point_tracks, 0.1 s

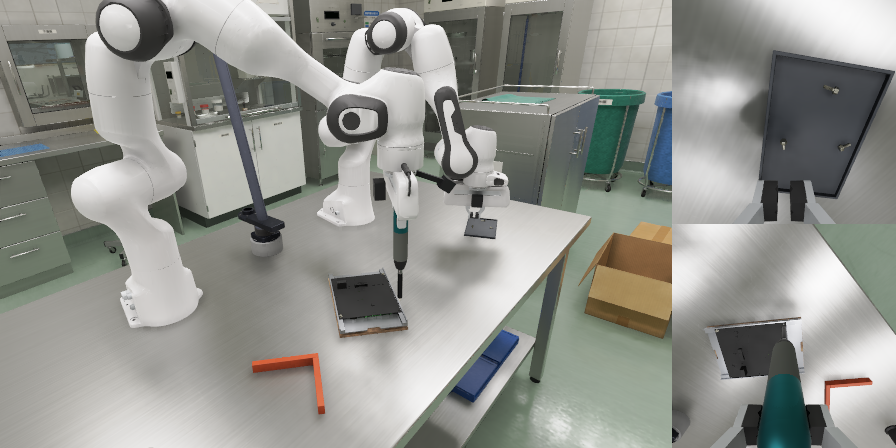R 131 -14 824, 5 91 41, 2 41 -91, 31. L 454 -31 1316, 5 91 41, 97 5 -23, 9. Camera 585, -5 -91 -41
0: (399.1, 159.2, 0.774)
1: (396.5, 211.3, 0.847)
2: (400.5, 221.1, 0.801)
10: (476.8, 178.5, 1.267)
11: (477.8, 213.7, 1.313)
12: (468.7, 213.3, 1.319)

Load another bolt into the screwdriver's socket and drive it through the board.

0: (398.2, 164.8, 0.779)
1: (396.8, 219.0, 0.838)
2: (398.4, 222.9, 0.820)
10: (476.6, 182.5, 1.271)
11: (477.8, 217.4, 1.317)
12: (468.4, 217.0, 1.323)
